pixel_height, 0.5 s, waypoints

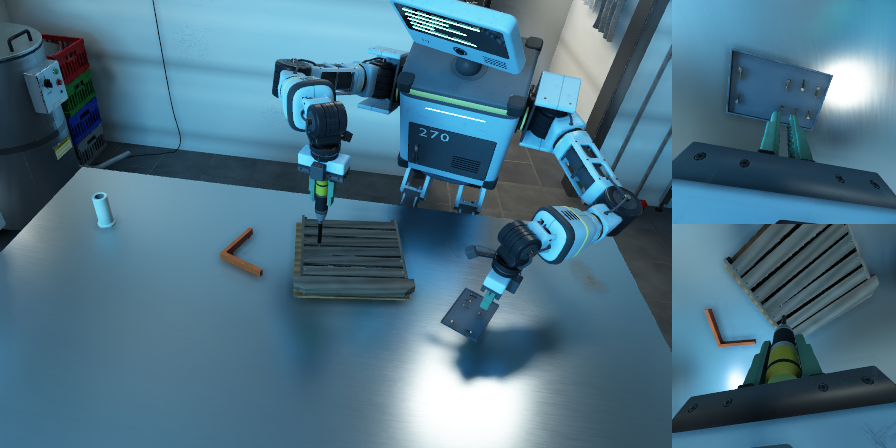R 17 696 965, 1 100 1, 93 0 -36, 32. L 437 886 831, -6 100 5, 58 0 82, 11. Base. Camera 937, 5 63 78, 100 -7 0

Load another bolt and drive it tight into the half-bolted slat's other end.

R306202225499500501482 L488307039495501493500 B500500500
